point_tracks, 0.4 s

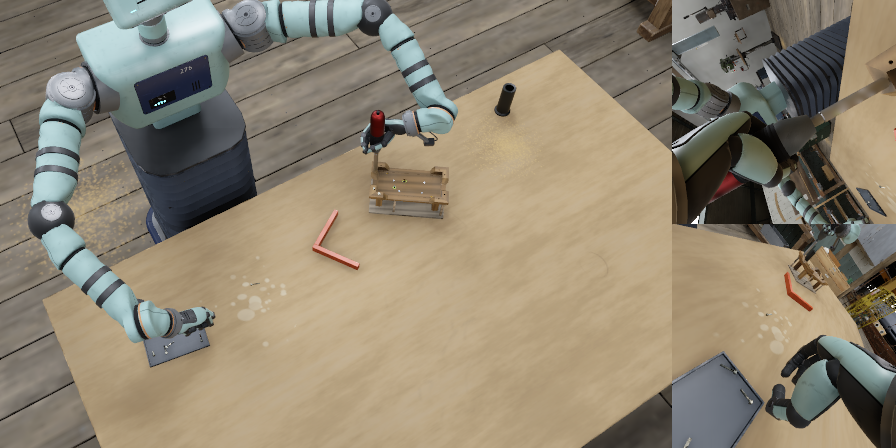R -321 247 1520, 3 54 84, 87 -43 24, 5, tips 14 27 90, 15 52 92, 5 36 62. L 74 -187 1618, -65 76 -1, 72 61 -34, 0, tips 12 -34 102, 17 -39 103, 4 -34 101. Base. Camera 1492, 0 -52 -86
0: (187.9, 306.0, 1.419)
1: (194.4, 330.2, 1.517)
2: (204.2, 325.2, 1.523)
3: (0.014, 0.027, 0.090)
4: (0.015, 0.052, 0.092)
5: (0.005, 0.036, 0.062)
10: (395.1, 112.3, 1.618)
11: (367.2, 150.9, 1.614)
12: (361.4, 146.4, 1.621)
13: (0.012, -0.034, 0.102)
14: (0.017, -0.039, 0.103)
15: (0.004, -0.034, 0.101)
base: (0.000, 0.000, 0.000)

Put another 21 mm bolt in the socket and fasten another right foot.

0: (190.2, 318.4, 1.439)
1: (194.3, 340.0, 1.539)
2: (204.6, 336.8, 1.544)
4: (0.015, 0.052, 0.091)
5: (0.005, 0.037, 0.062)
10: (395.3, 112.9, 1.621)
11: (367.4, 151.4, 1.617)
12: (361.5, 146.9, 1.624)
13: (0.018, -0.056, 0.092)
14: (0.015, -0.019, 0.090)
15: (0.004, -0.032, 0.099)
